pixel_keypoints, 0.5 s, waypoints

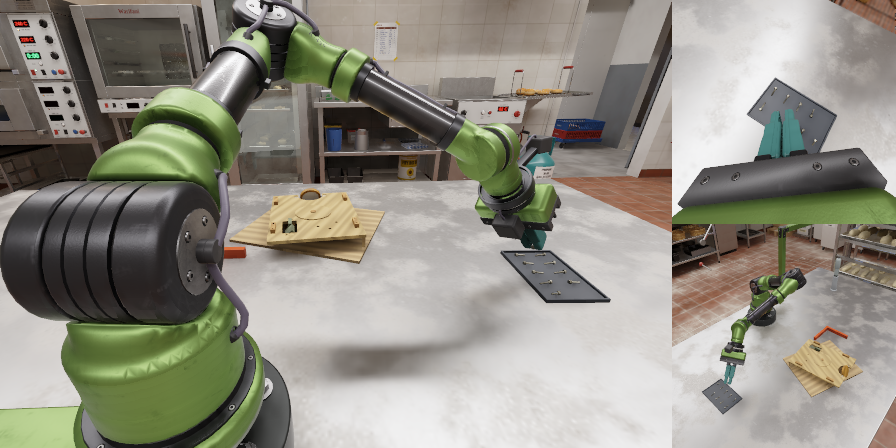R 327 24 515, 63 52 57, 61 10 -78, 6. Camera 314, -1 -90 -43

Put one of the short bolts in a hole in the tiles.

R653408558651496540665493566
